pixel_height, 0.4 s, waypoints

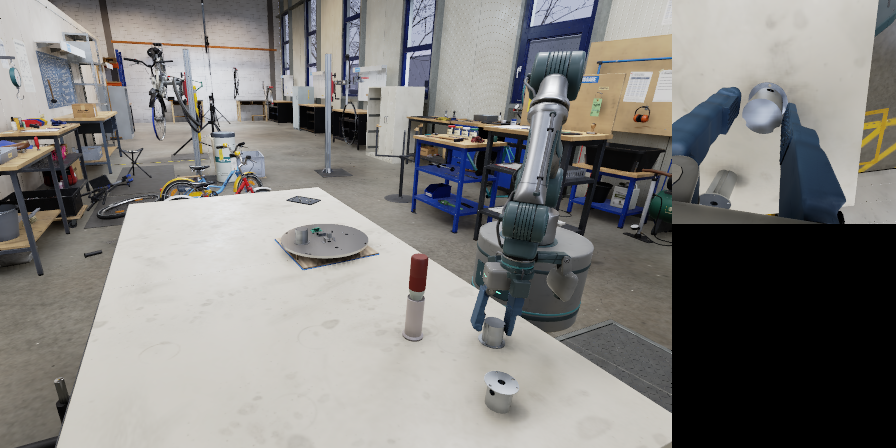R 382 493 721, 0 100 0, 100 0 -9, 52. Base. Camera 530, 0 33 94, 100 -1 0

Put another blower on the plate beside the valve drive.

R503327036500500500480 B500500500
